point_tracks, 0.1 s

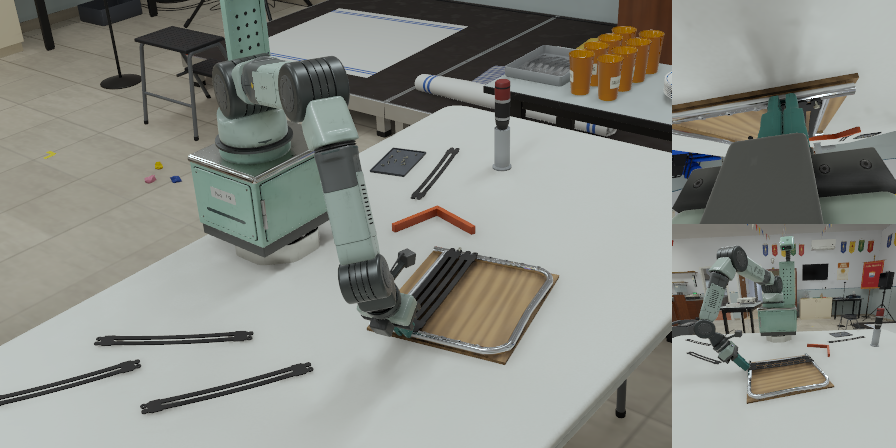R 125 189 1685, 35 44 83, -87 -17 46, 6. Camera 1006, -8 -88 -47
0: (383.4, 301.8, 1.586)
1: (409.9, 327.9, 1.679)
2: (396.9, 324.7, 1.691)

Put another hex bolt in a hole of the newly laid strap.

0: (383.4, 301.9, 1.586)
1: (413.6, 328.9, 1.676)
2: (393.3, 323.9, 1.695)
